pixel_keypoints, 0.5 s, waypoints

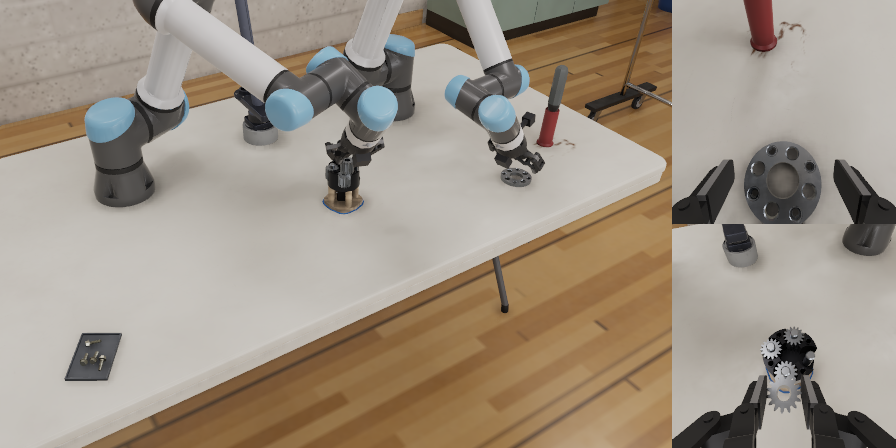R 29 -156 1525, -18 23 95, 97 -13 22, 31. L 481 -161 1744, 43 33 84, 74 42 -53, 85. Camera 985, 1 -79 -61

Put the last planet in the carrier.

R524354532512381534528380528 L672377500699418500664396500
